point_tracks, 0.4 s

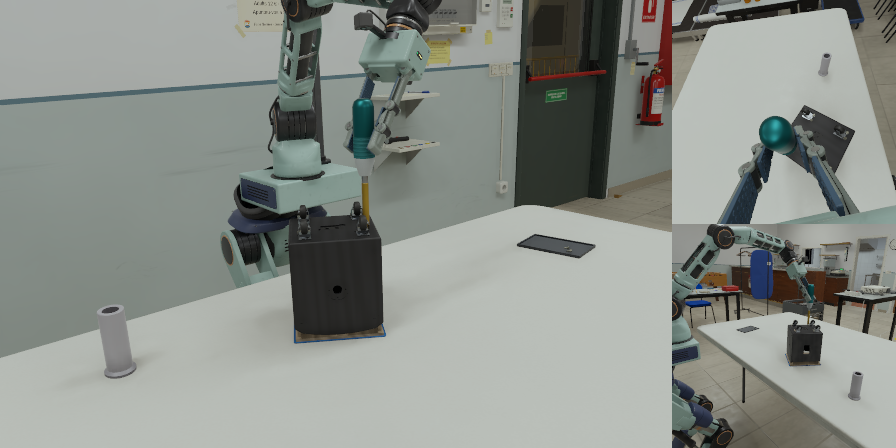R 47 -136 920, -33 93 -19, -77 -15 62, 35. Base. Camera 1216, -5 -96 -28
0: (387.5, 72.4, 0.943)
1: (378.1, 139.1, 0.903)
2: (350.6, 137.1, 0.937)
base: (0.000, 0.000, 0.000)

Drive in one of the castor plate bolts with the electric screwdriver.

0: (387.3, 71.7, 0.944)
1: (375.6, 138.1, 0.908)
2: (353.0, 136.5, 0.936)
